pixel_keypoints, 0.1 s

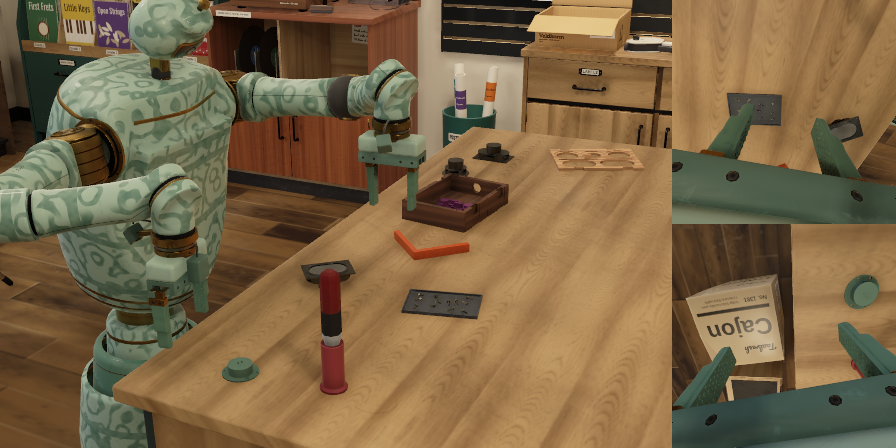R -235 151 1450, 4 93 37, 32 -36 87, 110. L 102 -43 1684, 3 93 38, -90 -13 41, 62. Base. Camera 855, -3 -93 -38

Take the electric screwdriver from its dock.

R339540499327675499366617499 L554369499533460499575468499 B500473500
